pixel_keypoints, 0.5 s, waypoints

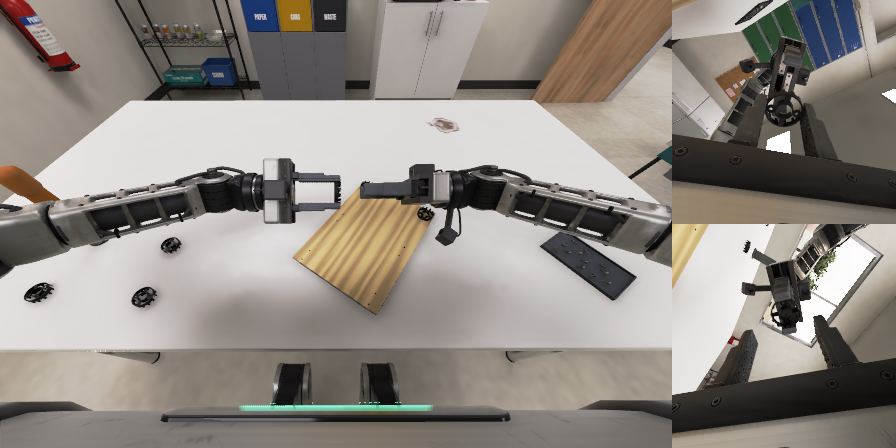R 59 -59 405, -100 1 2, -2 5 -100, 63. L -4 -57 404, 100 0 0, 0 -100 -4, 37. Base. Head 0 52. Camera 447, 0 -62 -79

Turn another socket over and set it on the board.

R592450506524453501529446502 L432453502498432500498471499 B500500500 E500499
